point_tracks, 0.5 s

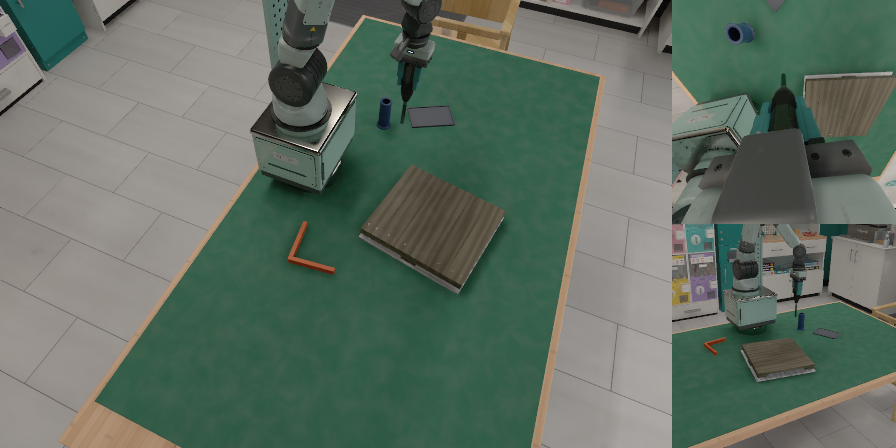R 199 -391 1261, -1 58 82, 90 37 -25, 34. Camera 1108, 0 -56 -83
0: (413.9, 41.2, 1.163)
1: (398.4, 77.8, 1.268)
2: (416.8, 83.4, 1.254)

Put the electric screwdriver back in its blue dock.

0: (398.7, 14.6, 1.217)
1: (385.9, 53.2, 1.318)
2: (401.3, 55.2, 1.313)
